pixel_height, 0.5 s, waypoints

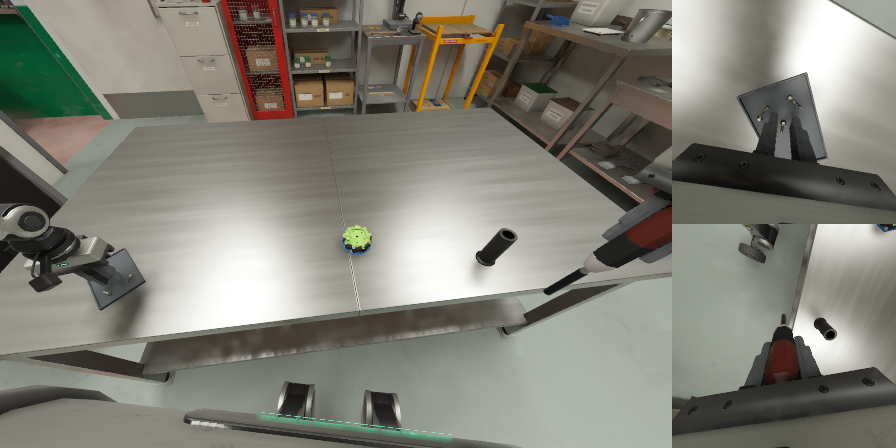R 384 235 167, 0 100 0, -51 0 86, 30. L -544 495 245, 0 100 0, -96 0 -28, 18. Base. Head 5 50. Camera 521, 0 77 64, 100 0 0

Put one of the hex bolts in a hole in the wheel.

R637241287500500500490 L112280013500493500500
